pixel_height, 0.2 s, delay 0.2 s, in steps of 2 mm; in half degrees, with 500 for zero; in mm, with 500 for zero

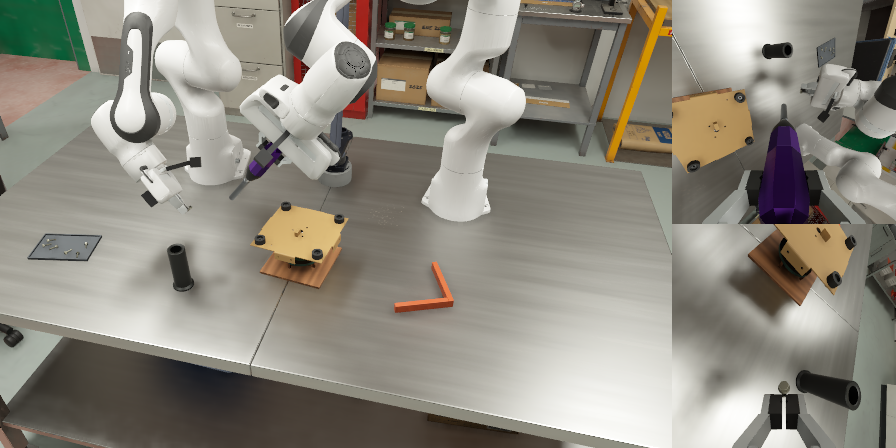R -359 766 1063, 60 73 -32, 16 -50 -85, 3. L -124 552 959, -55 78 30, -72 -62 30, 34. Camera 1653, 0 61 80, 100 -1 0

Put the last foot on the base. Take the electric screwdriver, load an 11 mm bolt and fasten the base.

R195206447519530451497 L271151551500500500466
